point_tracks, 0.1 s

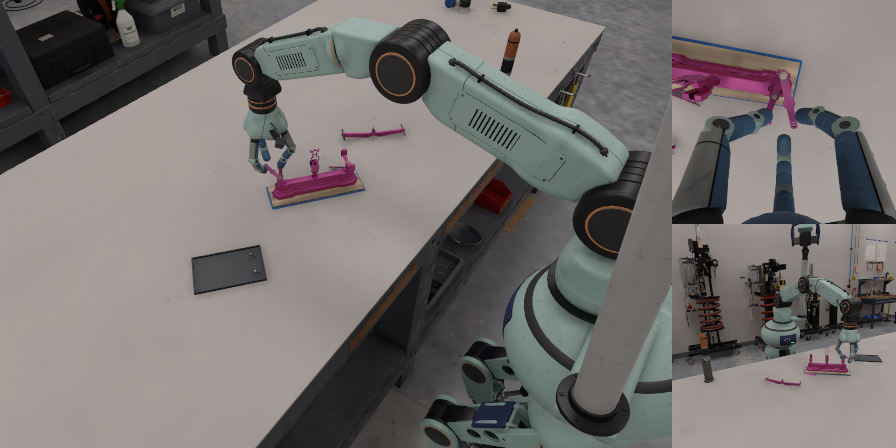R -152 -144 1169, 1 69 72, -100 -4 5, 31, tips 0 -23 147, 20 12 146, -20 12 146. Base. Camera 836, -1 -69 -73
0: (263.6, 117.4, 1.082)
1: (280.3, 161.4, 1.168)
2: (258.4, 160.5, 1.170)
3: (0.000, -0.023, 0.147)
4: (0.020, 0.012, 0.146)
5: (-0.020, 0.012, 0.146)
base: (0.000, 0.000, 0.000)

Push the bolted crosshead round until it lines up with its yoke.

0: (263.6, 117.4, 1.083)
1: (280.3, 161.3, 1.168)
2: (258.4, 160.5, 1.171)
3: (0.000, -0.023, 0.146)
4: (0.020, 0.011, 0.146)
5: (-0.021, 0.012, 0.146)
